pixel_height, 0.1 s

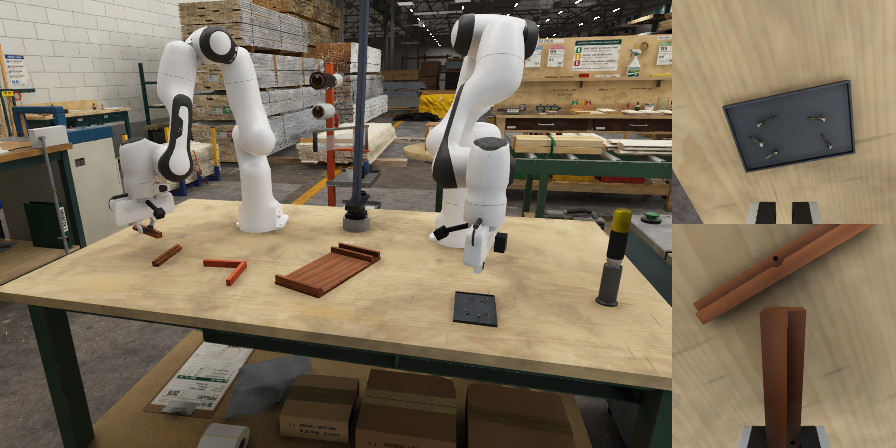R -620 458 1385, 0 100 0, -62 0 -78, 18. L 321 420 957, 0 100 0, 47 0 88, 10. Camera 538, -1 31 95, 100 2 0

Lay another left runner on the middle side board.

R149231081500481500482 L478265118500500500501
